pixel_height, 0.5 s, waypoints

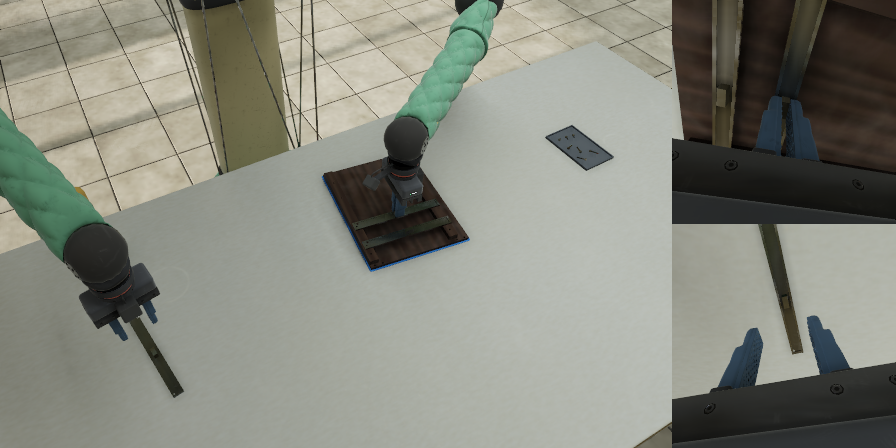R -365 852 498, 0 100 0, 80 0 60, 46. L 133 926 838, 0 100 0, -36 0 93, 7. Base. Camera 966, -1 76 65, 100 1 0

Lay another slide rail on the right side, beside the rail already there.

R136323113 L397209037500500500515 B500500500
